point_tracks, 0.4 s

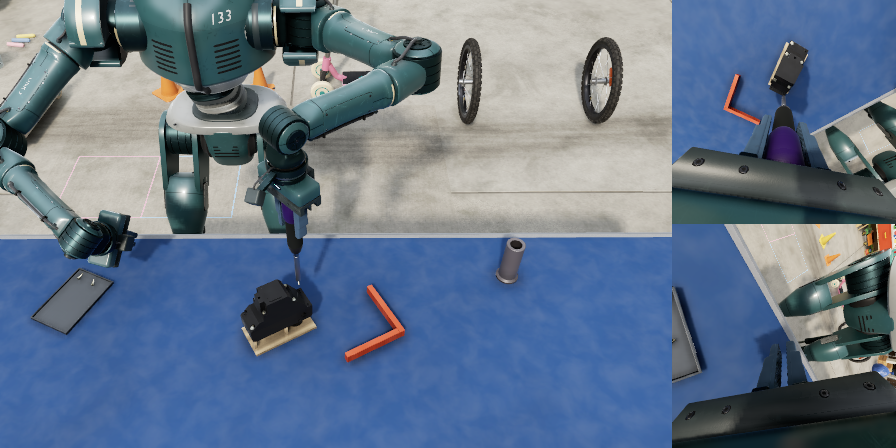R -455 33 1331, 10 3 99, 24 -97 0, 9. L -78 0 1077, 1 70 72, -68 -52 52, 35. Base. Camera 1035, -1 -69 -72
0: (102.8, 237.8, 1.212)
1: (127.5, 244.4, 1.331)
2: (130.6, 231.6, 1.331)
10: (286.8, 172.4, 0.991)
11: (281.7, 215.4, 1.091)
12: (301.6, 231.4, 1.063)
base: (0.000, 0.000, 0.000)

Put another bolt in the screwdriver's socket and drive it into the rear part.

0: (101.4, 228.6, 1.224)
1: (123.2, 243.2, 1.341)
2: (123.7, 230.0, 1.345)
10: (286.7, 171.8, 0.990)
11: (287.8, 219.8, 1.081)
12: (295.1, 225.6, 1.071)
